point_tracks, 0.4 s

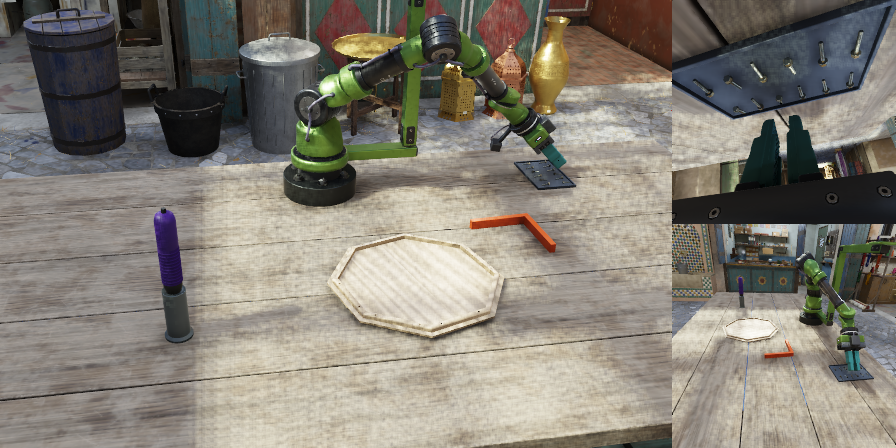R 536 -156 1727, 69 60 41, -7 -51 86, 13. Camera 1527, 1 -87 -50
0: (527.9, 126.3, 1.678)
1: (558.8, 161.6, 1.713)
2: (554.3, 155.8, 1.741)

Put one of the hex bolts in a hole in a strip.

0: (527.4, 132.7, 1.685)
1: (558.7, 167.1, 1.721)
2: (553.9, 161.4, 1.749)
